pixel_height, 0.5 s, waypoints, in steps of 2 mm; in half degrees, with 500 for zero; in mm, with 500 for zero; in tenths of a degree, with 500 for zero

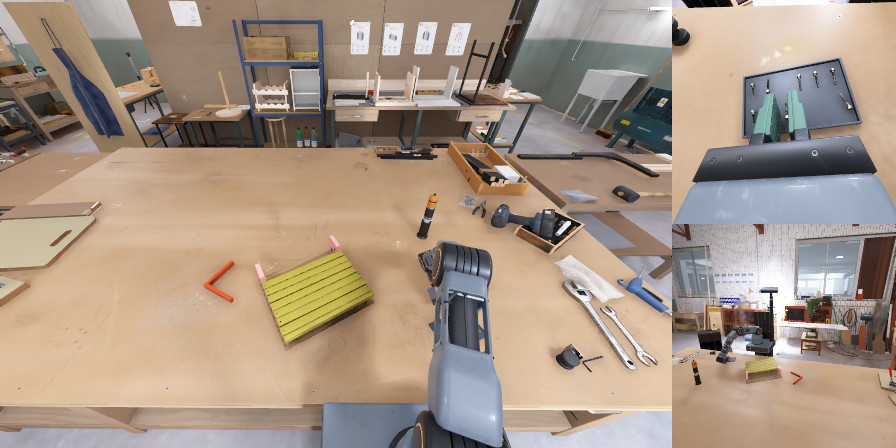R 383 717 397, 29 44 -85, -95 0 -32, 13. Base. Camera 1507, 0 65 76, 100 0 0

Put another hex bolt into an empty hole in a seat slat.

R456316392500500500487 B500500500
